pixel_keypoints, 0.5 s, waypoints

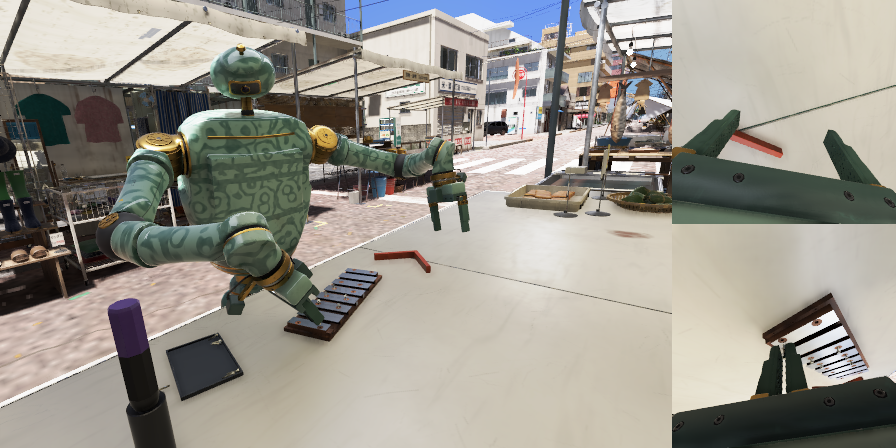R -40 172 648, 47 70 53, -62 -16 77, 6. L 323 9 975, 17 98 8, 38 1 -93, 105. Base. Camera 374, -5 -97 -25

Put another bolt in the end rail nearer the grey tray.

R442582500481643505475638498 L607440500 B500500500
